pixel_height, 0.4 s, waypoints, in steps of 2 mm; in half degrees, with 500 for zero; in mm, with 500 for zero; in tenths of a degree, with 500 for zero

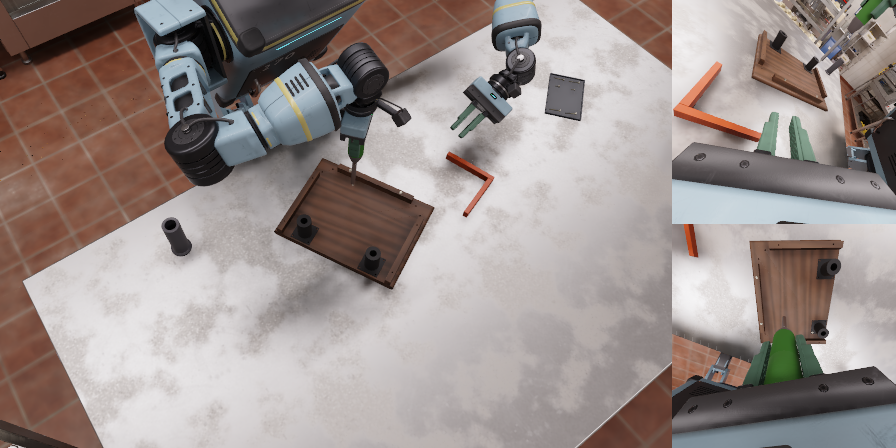R 50 936 704, -1 100 1, -26 1 -97, 33. L 308 1100 869, -69 40 -60, -72 -39 57, 17. Base. Camera 1961, 1 88 48, 100 -1 0

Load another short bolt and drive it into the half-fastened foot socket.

R321172510500552501467 L491115425538455501504 B500500500
